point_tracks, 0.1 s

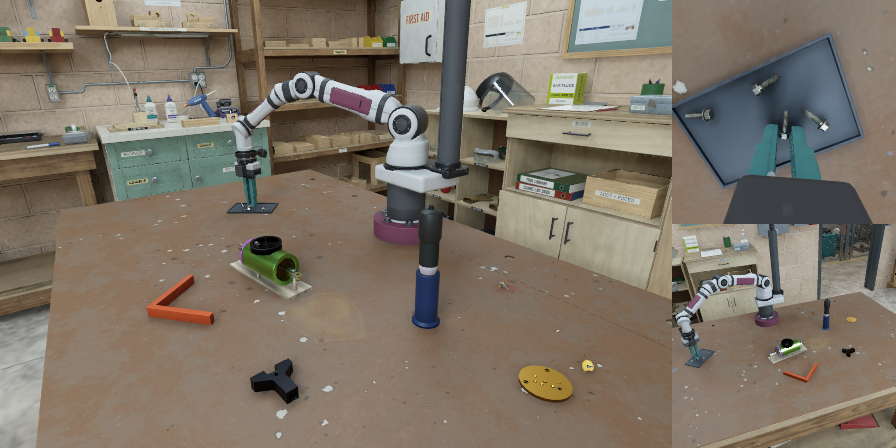R -280 -70 1346, 4 94 35, -82 -17 54, 11. Camera 408, -3 -94 -35
0: (246.7, 166.4, 1.303)
1: (254.3, 202.5, 1.337)
2: (247.7, 201.2, 1.354)

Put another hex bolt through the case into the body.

0: (246.6, 165.2, 1.302)
1: (253.0, 201.1, 1.339)
2: (248.7, 200.3, 1.350)
